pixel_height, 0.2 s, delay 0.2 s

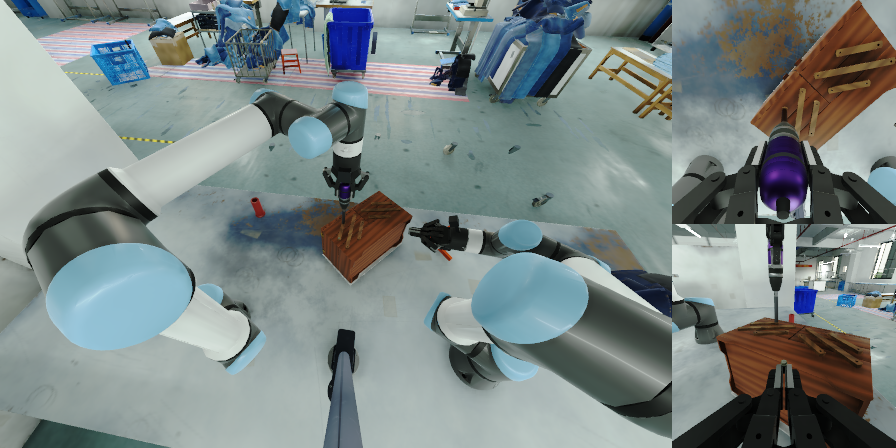R 274 626 438, -94 15 31, 32 0 95, 2. L 28 494 499, -1 100 -2, 99 1 -15, 36. Camera 856, 0 80 60, 100 0 0

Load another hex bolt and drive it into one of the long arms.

R415231231500500500499 L344189369501500500490
